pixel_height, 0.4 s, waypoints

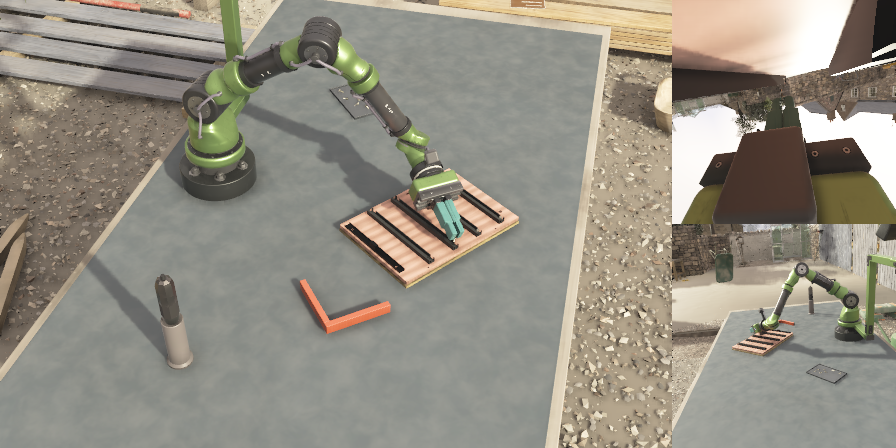R 218 1142 1269, 34 38 -86, 93 1 37, 5. Camera 1203, -1 66 75, 100 2 0

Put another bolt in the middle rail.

R454231058500500500499
